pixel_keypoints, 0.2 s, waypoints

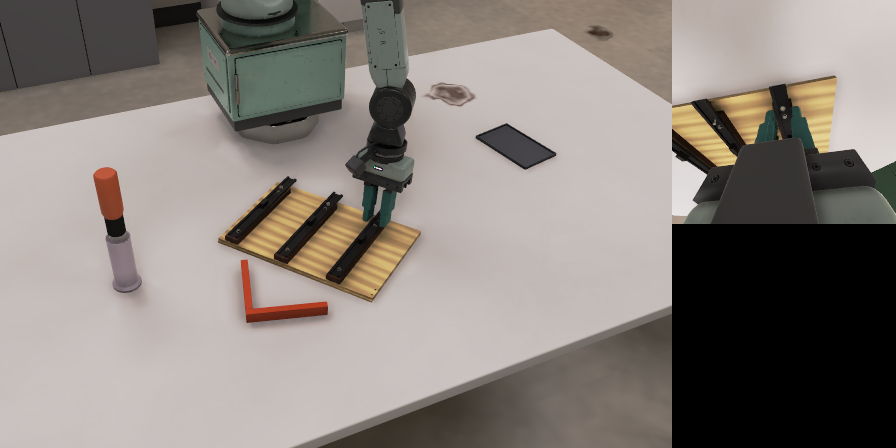R 75 -15 1374, -9 85 52, 88 31 -36, 23. Camera 884, 2 -78 -63

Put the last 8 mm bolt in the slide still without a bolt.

R548398500527480501552492499
